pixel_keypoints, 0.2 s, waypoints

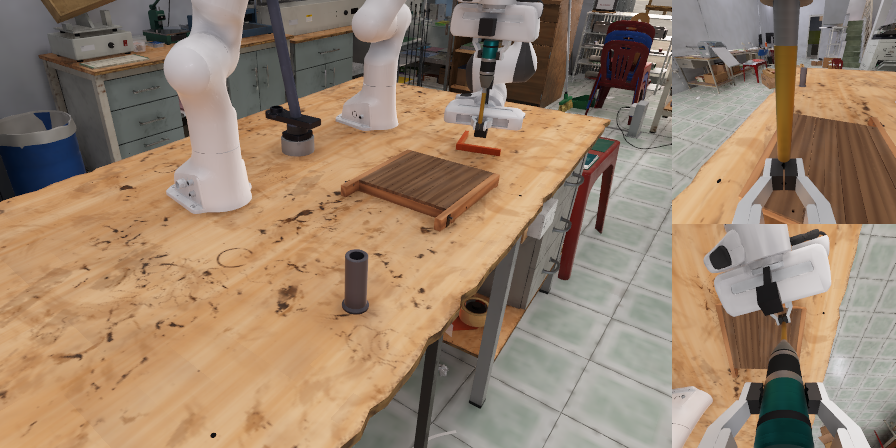R 366 -406 1173, 0 88 48, 81 28 -52, 35. L 370 -252 1268, -36 54 -76, -93 -18 32, 1. Camera 560, 0 -87 -50

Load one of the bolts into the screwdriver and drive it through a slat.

R660161499648243492656245507 L648327500636352501648354499
